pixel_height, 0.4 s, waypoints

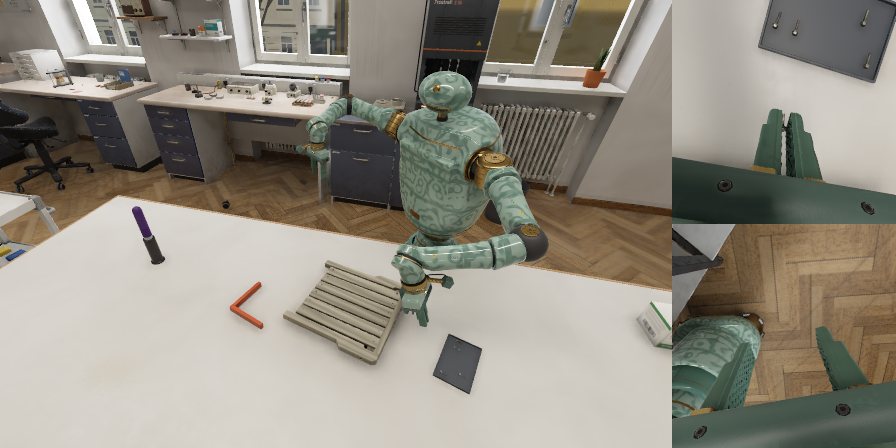R -78 672 1335, 0 100 0, -62 1 78, 58. L 252 754 581, 30 94 -17, -47 -1 -88, 6. Base. Camera 823, 0 58 81, 100 0 0

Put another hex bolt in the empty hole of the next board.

R318172151 L407299087528500551494
